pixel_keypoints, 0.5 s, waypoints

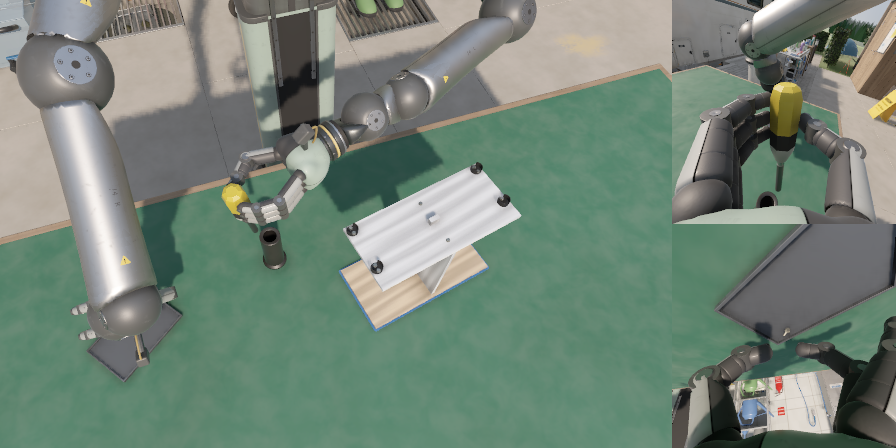R -361 146 875, -27 11 96, -91 29 -29, 23, tips 0 -21 129, 23 102 129, 0 20 130, -23 103 129. L -141 -38 713, -80 57 -18, -60 -76 25, 26, tips 0 23 144, 23 -21 146, 0 -20 147, -23 -20 147. Base. Camera 1634, 2 -49 -87

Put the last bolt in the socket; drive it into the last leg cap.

R295623512319611511292624509t500500500i500500500m500500500r500500500 L471397499401449497413472502t500475489i500513496m500514495r500515495
